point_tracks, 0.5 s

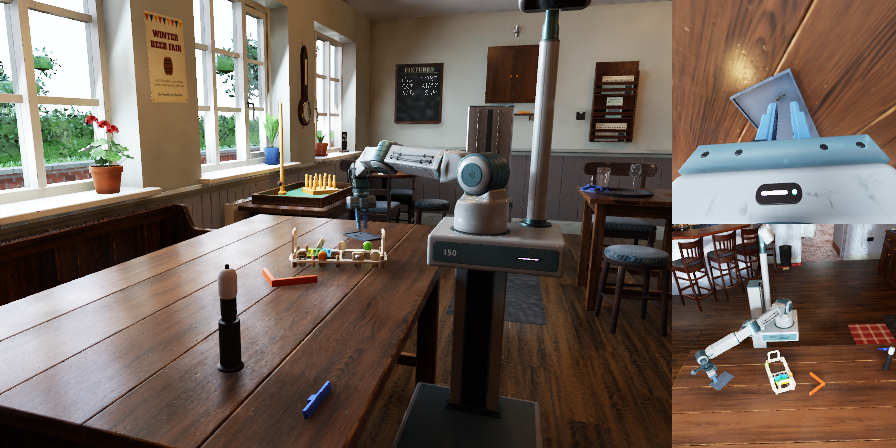R 106 9 2066, 4 100 7, 96 -6 28, 17. Base. Camera 444, 0 -98 -19
0: (360.1, 195.6, 2.057)
1: (356.8, 225.5, 2.061)
2: (365.4, 224.9, 2.071)
base: (0.000, 0.000, 0.000)

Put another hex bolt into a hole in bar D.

0: (357.3, 194.9, 2.060)
1: (359.2, 224.8, 2.055)
2: (364.1, 223.5, 2.082)
